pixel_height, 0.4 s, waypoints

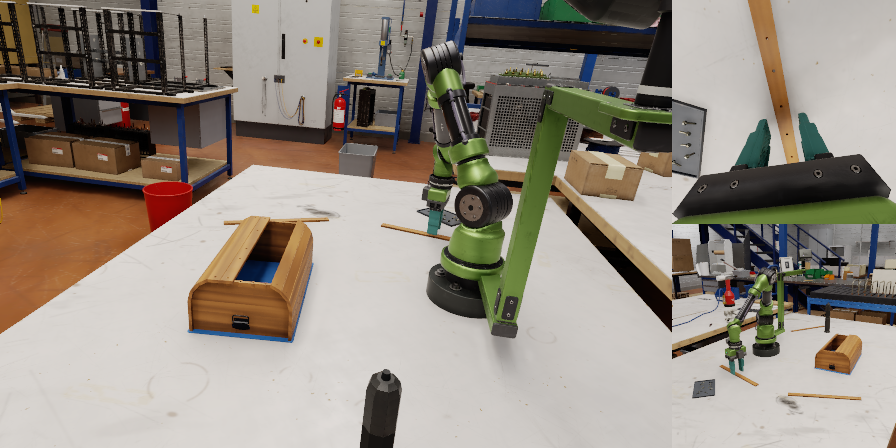R 314 465 1183, 0 100 0, -39 0 -92, 40. Camera 493, 2 37 93, 100 -7 0

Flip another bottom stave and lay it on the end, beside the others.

R433231014500500500490
